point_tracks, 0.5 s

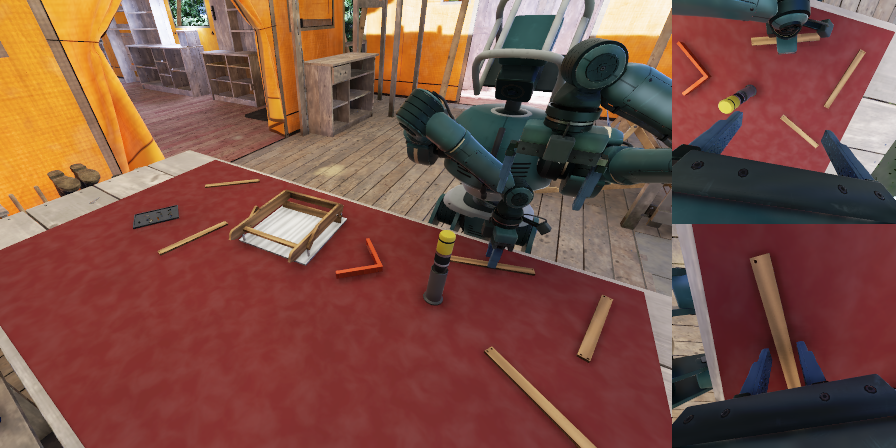R 434 96 840, 2 82 57, -29 55 -78, 36. L 367 -56 547, 2 82 57, 83 30 -46, 110. Base. Camera 598, -2 -82 -57
0: (503.6, 221.9, 0.771)
1: (489.5, 251.0, 0.861)
2: (491.7, 263.8, 0.818)
10: (565.0, 125.9, 0.478)
11: (580.4, 202.0, 0.517)
12: (498.4, 183.5, 0.576)
base: (0.000, 0.000, 0.000)

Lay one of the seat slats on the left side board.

0: (501.9, 226.5, 0.780)
1: (488.1, 254.8, 0.870)
2: (490.3, 267.7, 0.826)
10: (565.0, 125.9, 0.478)
11: (580.5, 202.0, 0.517)
12: (498.4, 183.5, 0.576)
